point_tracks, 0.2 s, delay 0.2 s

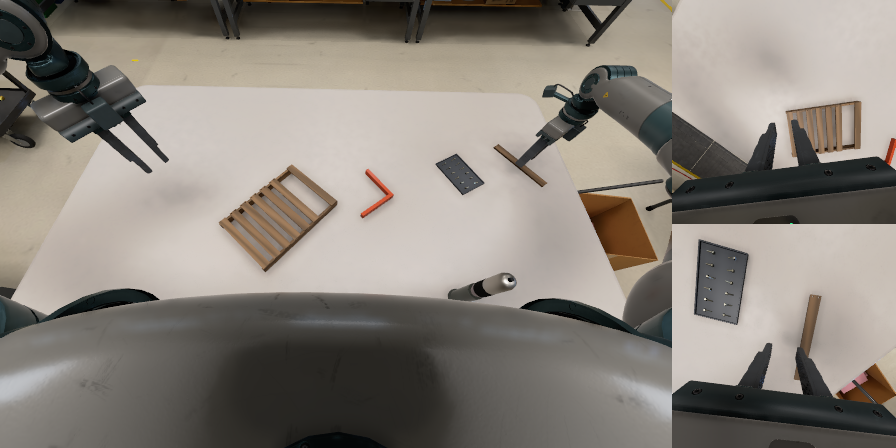R 619 -212 794, 0 42 91, 82 -52 24, 44. L -390 -135 520, 0 42 91, 68 -67 31, 28. Base. Camera 709, 0 -42 -91
0: (556.0, 129.2, 0.685)
1: (519.3, 162.1, 0.786)
2: (531.9, 153.1, 0.801)
10: (103.1, 113.0, 0.411)
11: (162.0, 153.2, 0.527)
12: (141.3, 166.5, 0.512)
base: (0.000, 0.000, 0.000)

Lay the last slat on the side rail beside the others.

0: (555.7, 129.6, 0.690)
1: (519.2, 162.4, 0.791)
2: (531.7, 153.6, 0.807)
10: (107.2, 111.1, 0.412)
11: (164.6, 151.9, 0.528)
12: (143.9, 165.1, 0.513)
base: (0.041, -0.031, 0.000)
